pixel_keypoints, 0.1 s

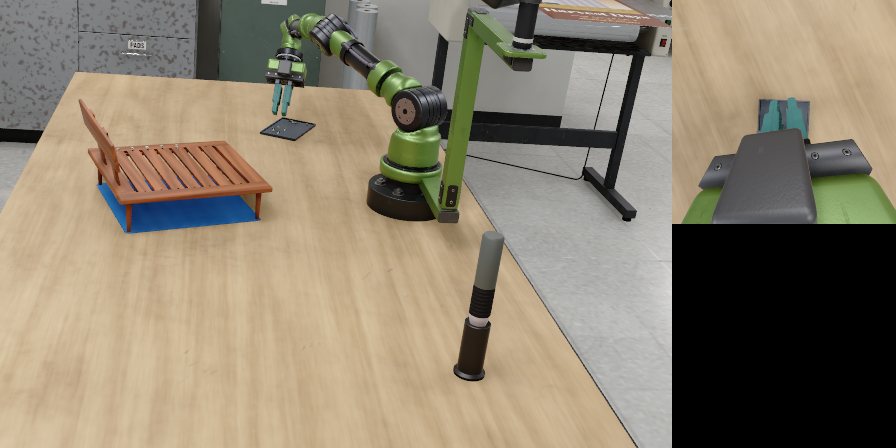R -140 -285 2316, -16 97 -21, -99 -14 8, 12. Camera 748, 10 -91 -40

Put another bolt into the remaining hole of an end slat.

R450275504448343504436340504
